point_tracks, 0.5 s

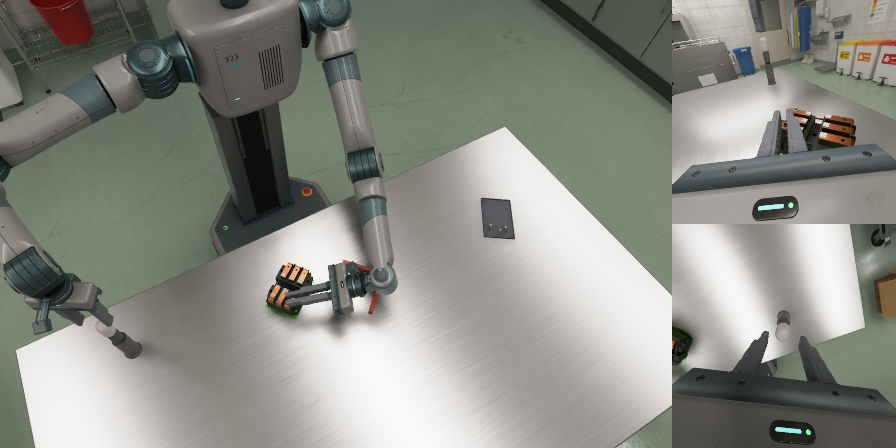R -559 221 1092, 0 51 86, -100 -2 1, 56. L -124 204 1285, -96 23 15, -12 -85 51, 11. Base. Camera 1293, 0 -52 -85
0: (67.6, 299.1, 0.989)
1: (109.3, 319.0, 1.092)
2: (76.4, 318.3, 1.093)
10: (332.0, 289.1, 1.267)
11: (289.1, 293.0, 1.293)
12: (289.9, 303.5, 1.277)
base: (0.000, 0.000, 0.000)

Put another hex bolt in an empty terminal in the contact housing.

10: (331.9, 289.1, 1.268)
11: (289.2, 294.8, 1.292)
12: (289.7, 301.6, 1.281)
